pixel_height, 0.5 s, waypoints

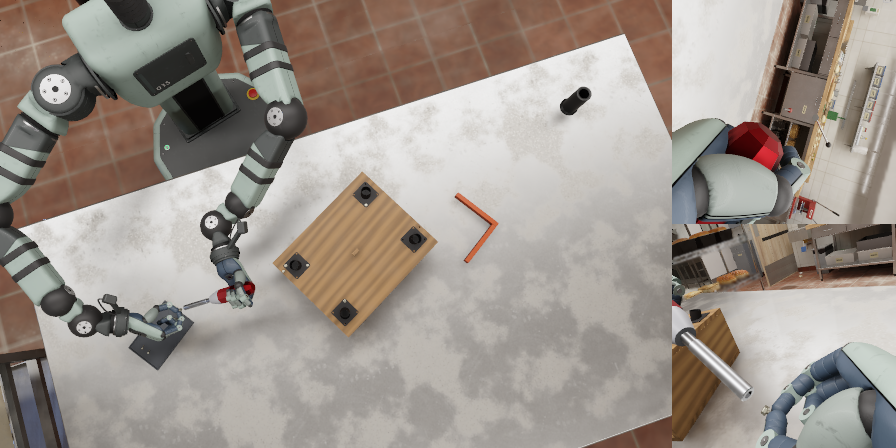R -362 1275 -6, 71 44 55, 59 5 -80, 0, tips 15 33 90, 16 44 92, 6 37 56, -8 35 50. L -208 1154 0, 0 -64 -77, -54 -65 53, 0, tips 30 -55 85, 16 -29 60, 4 -28 60, -8 -25 56. Base. Camera 1418, 0 99 15, 100 0 0

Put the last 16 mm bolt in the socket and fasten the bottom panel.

R180309145514507480500t501504498i501497498m500500500r500500500 L237307265500500500501t498494496i502492484m501490489r499490487 B500500500
